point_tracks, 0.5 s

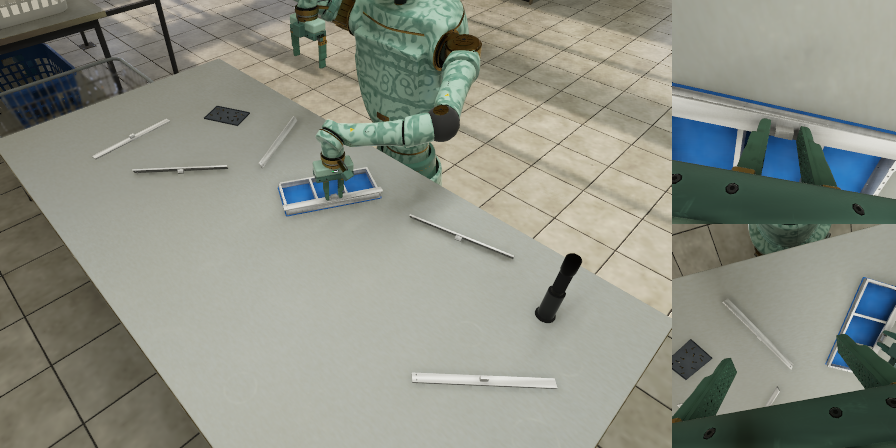R -83 -515 1449, 1 72 70, 69 50 -52, 110. L -7 -90 1418, 1 71 70, -96 19 -18, 30. Base. Camera 965, -1 -72 -70
0: (306.2, 16.7, 1.365)
1: (294.7, 50.0, 1.483)
2: (322.4, 63.3, 1.415)
10: (332.0, 161.4, 1.334)
11: (324.7, 194.8, 1.414)
12: (340.6, 191.8, 1.423)
base: (0.000, 0.000, 0.000)

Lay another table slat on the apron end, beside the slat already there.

0: (306.3, 16.7, 1.365)
1: (294.7, 50.0, 1.483)
2: (322.5, 63.2, 1.415)
10: (334.7, 155.9, 1.315)
11: (326.4, 190.1, 1.395)
12: (343.9, 187.0, 1.404)
